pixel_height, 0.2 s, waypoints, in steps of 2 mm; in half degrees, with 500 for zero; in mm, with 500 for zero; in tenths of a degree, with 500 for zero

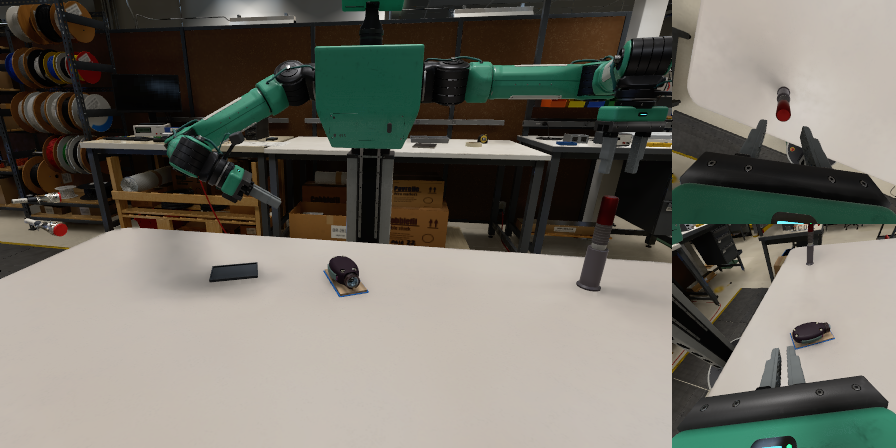R -146 227 820, 83 53 15, 18 0 -98, 10. L 590 130 742, 0 100 -1, -100 0 -9, 50. Base. Camera 1170, 0 33 95, 100 0 0

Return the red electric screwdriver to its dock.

done
